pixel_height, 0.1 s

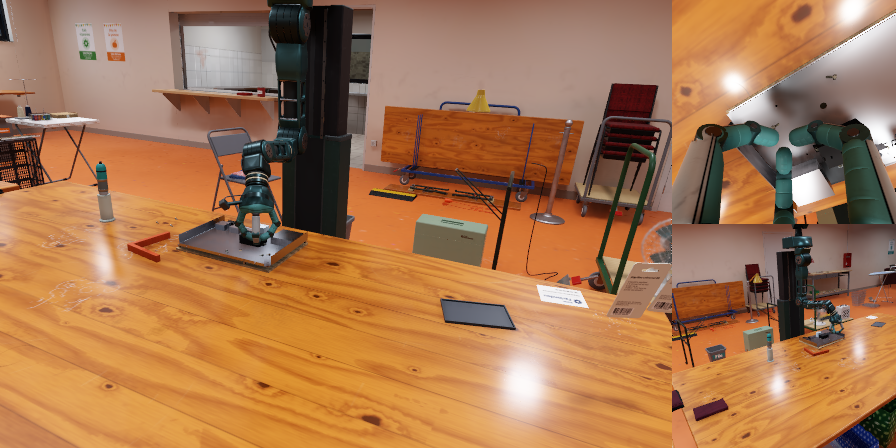R -195 441 1061, 0 100 0, -12 0 99, 15, tips 0 -15 136, 13 8 136, -14 8 136. Base. Camera 494, 2 34 94, 100 -5 0

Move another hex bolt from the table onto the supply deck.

R250233071500497500500t500501500i500500500m500500500 B500500500
